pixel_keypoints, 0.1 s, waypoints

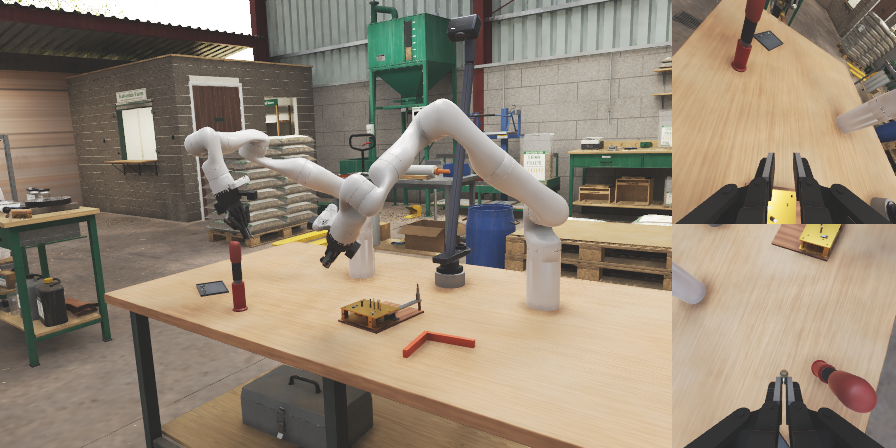R -286 25 1678, 41 90 16, -32 31 -89, 3. L -16 96 1465, -25 52 82, 53 -63 57, 20. Camera 1297, -5 -98 -18

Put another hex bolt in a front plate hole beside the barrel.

R402462483423512480420514485 L504516501497543501490557501
